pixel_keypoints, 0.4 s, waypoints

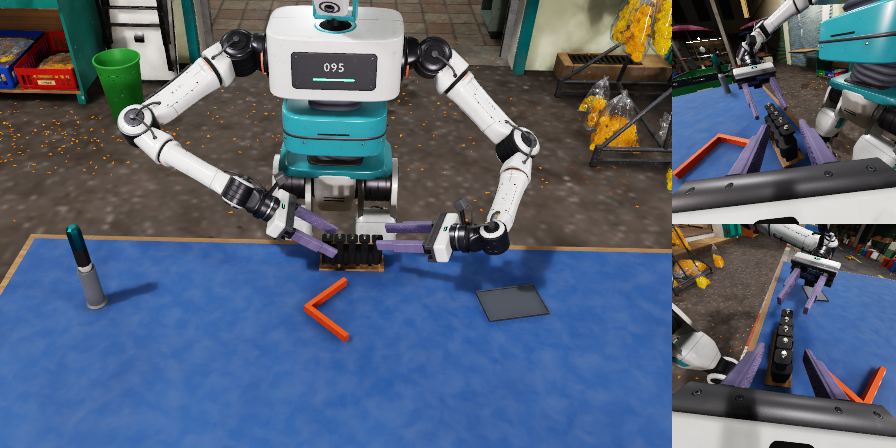R -11 41 1531, 83 44 34, -2 63 -77, 72. L 121 30 1505, -89 0 46, 37 -60 71, 56. Base. Camera 1082, 1 -77 -64

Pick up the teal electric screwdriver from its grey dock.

R427431439471454442465493451 L599497527555508524557547511 B500500500
